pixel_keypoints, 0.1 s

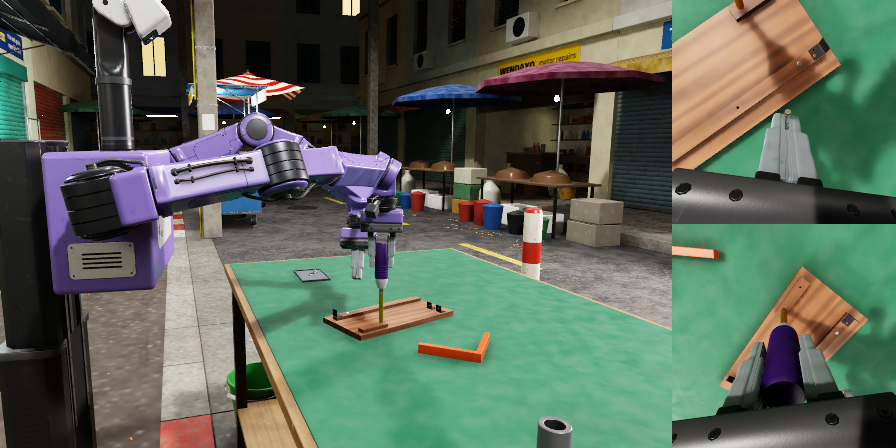R 107 88 1200, 1 99 16, -99 -2 16, 32. L 56 135 1364, -6 97 -23, -98 -2 18, 2. Base. Camera 1203, 0 -99 -15

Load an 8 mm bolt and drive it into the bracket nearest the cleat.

R545481501553557501536557500 L522508500518574500523574501 B500500500
